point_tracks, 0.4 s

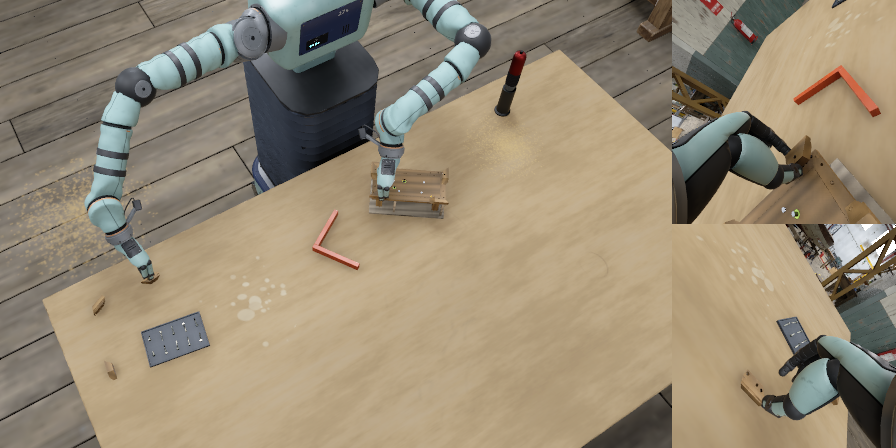R -478 118 1608, -7 56 82, 65 65 -39, 18, tips 13 18 104, 12 61 105, 6 36 62. L 121 -79 1683, 0 52 85, 9 -85 52, 5, tips 13 -27 104, 13 -52 105, 6 -38 53. Base. Camera 1492, 0 -52 -86
0: (134.8, 244.4, 1.509)
1: (139.7, 265.0, 1.615)
2: (147.9, 275.2, 1.601)
3: (0.013, 0.018, 0.104)
4: (0.012, 0.061, 0.105)
5: (0.006, 0.036, 0.062)
10: (384.2, 165.3, 1.581)
11: (381.7, 188.7, 1.690)
12: (381.2, 196.6, 1.677)
13: (0.013, -0.027, 0.104)
14: (0.013, -0.052, 0.105)
15: (0.006, -0.038, 0.053)
base: (0.000, 0.000, 0.000)

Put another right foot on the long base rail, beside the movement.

5: (0.006, 0.037, 0.061)
10: (385.3, 164.4, 1.588)
11: (381.3, 189.9, 1.694)
12: (381.2, 196.0, 1.683)
13: (0.014, -0.036, 0.102)
14: (0.015, -0.042, 0.102)
15: (0.006, -0.037, 0.053)
